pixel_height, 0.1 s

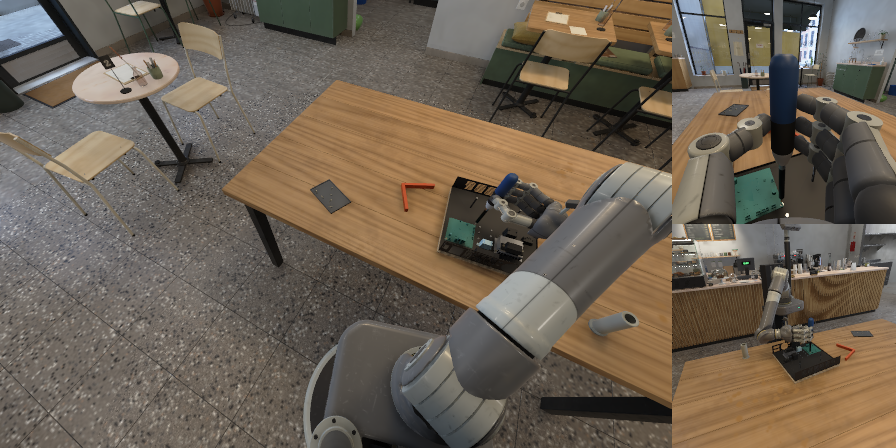R 500 597 504, -70 -2 71, 71 3 70, 26, tips 0 -26 176, 30 22 177, 0 23 178, -30 24 178. Base. Head 12 56. Camera 787, 0 83 56, 100 0 0

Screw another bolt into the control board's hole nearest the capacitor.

R501195191500500500485t500523491i500489496m500486495r500487496 B500500500
